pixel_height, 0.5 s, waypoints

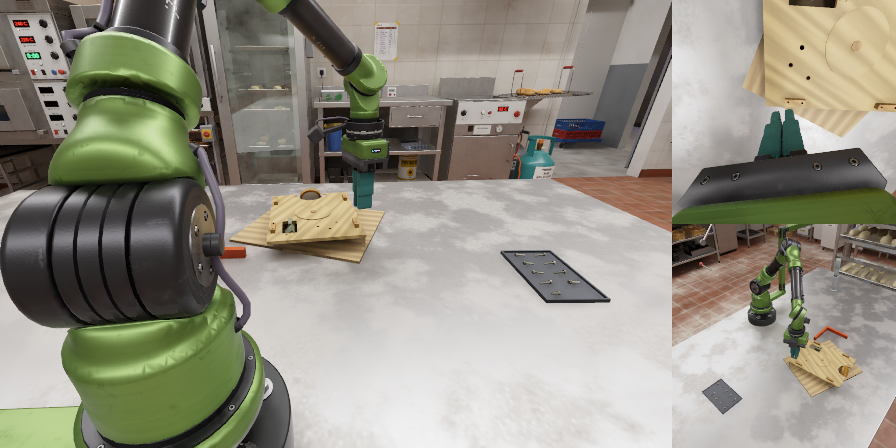R 50 220 573, 0 100 0, -36 0 93, 6. Camera 314, -1 43 90, 100 1 0

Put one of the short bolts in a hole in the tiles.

R324205086512427490499
